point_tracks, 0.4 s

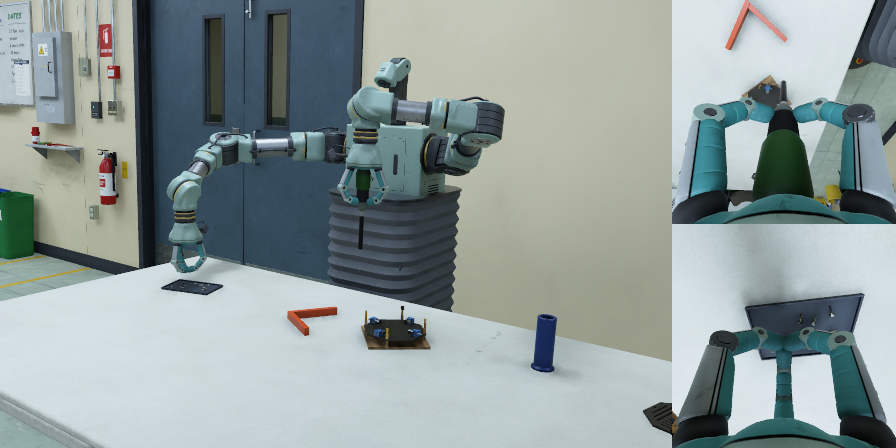R -436 141 1895, 0 99 16, 57 14 -81, 0, tips 0 -8 132, 6 4 132, -7 4 132. L 65 -48 1590, -4 98 19, 0 -19 98, 23, tips 0 20 132, 17 -10 131, -17 -10 132. Base. Camera 538, 3 -98 -18
0: (184.5, 230.7, 1.876)
1: (184.5, 270.5, 1.903)
2: (187.2, 271.8, 1.887)
3: (0.000, -0.008, 0.132)
4: (0.006, 0.004, 0.132)
5: (-0.007, 0.004, 0.132)
10: (363.7, 154.2, 1.568)
11: (361.1, 201.9, 1.612)
12: (361.8, 204.7, 1.569)
13: (0.000, 0.020, 0.132)
14: (0.017, -0.010, 0.131)
15: (-0.017, -0.010, 0.132)
base: (0.000, 0.000, 0.000)

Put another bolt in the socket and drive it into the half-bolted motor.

0: (201.6, 225.6, 1.844)
1: (207.0, 267.4, 1.851)
2: (212.0, 266.7, 1.840)
3: (0.000, -0.004, 0.130)
4: (0.001, 0.001, 0.129)
5: (-0.002, 0.001, 0.129)
10: (363.6, 154.0, 1.568)
11: (361.1, 202.1, 1.604)
12: (361.6, 203.9, 1.576)
13: (0.000, 0.003, 0.121)
14: (-0.005, 0.003, 0.113)
15: (0.004, 0.002, 0.115)
